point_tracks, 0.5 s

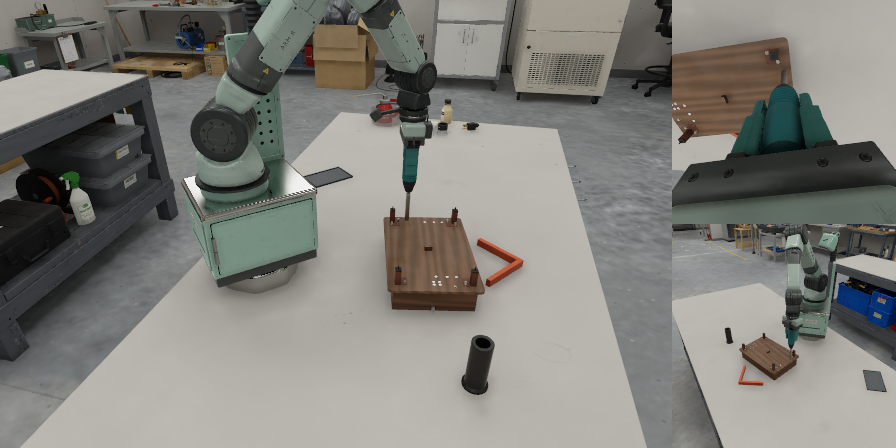R 185 -143 1146, 2 86 51, 1 -51 86, 36. Camera 697, -2 -85 -52
0: (411.7, 119.2, 1.085)
1: (410.3, 170.4, 1.122)
2: (407.4, 161.5, 1.170)

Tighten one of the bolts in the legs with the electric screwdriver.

0: (411.3, 121.3, 1.088)
1: (408.9, 169.4, 1.139)
2: (407.9, 166.2, 1.157)
